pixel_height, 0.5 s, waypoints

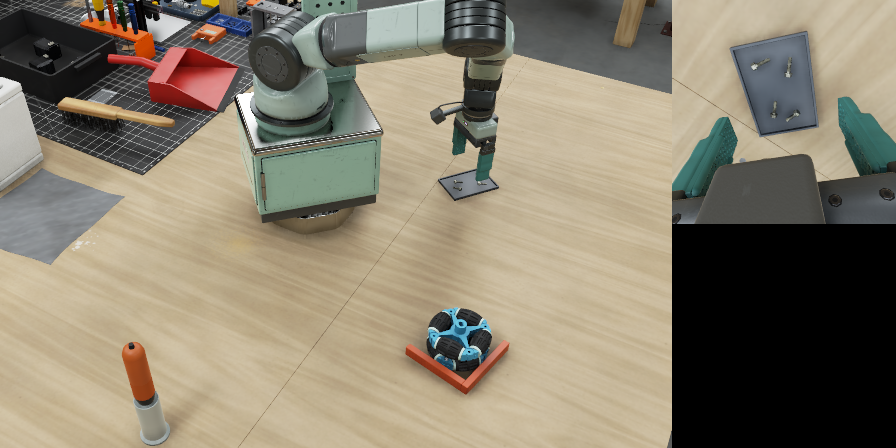R 296 1013 1351, 0 100 -1, 38 -1 -93, 94. Camera 1082, 0 66 75, 100 0 0

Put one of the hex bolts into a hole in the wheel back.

R469160070499500499460
